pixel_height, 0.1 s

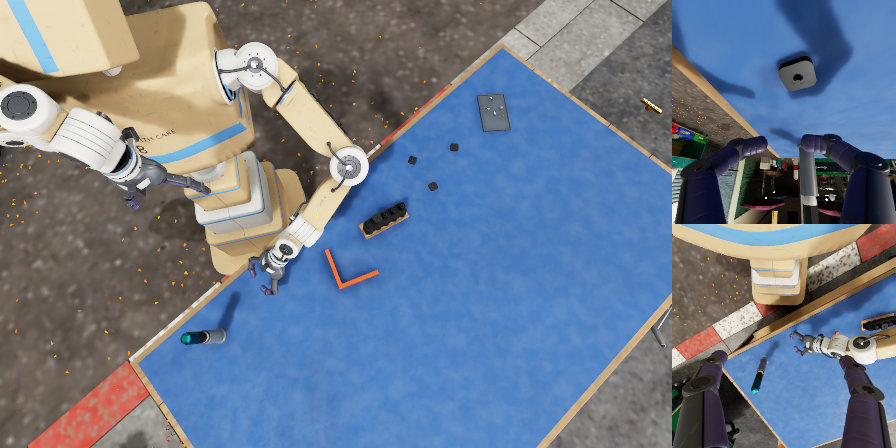R -377 669 255, 0 100 0, 98 0 20, 126, tips 0 -74 146, 0 74 147. L -301 1096 128, -56 74 -38, 60 6 -80, 34, tips 0 25 130, 0 -25 131. Base. Camera 1136, -5 96 28, 100 5 0

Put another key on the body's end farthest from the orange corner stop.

R169196468 L262279039510489490501t500500500i500500500 B500500500
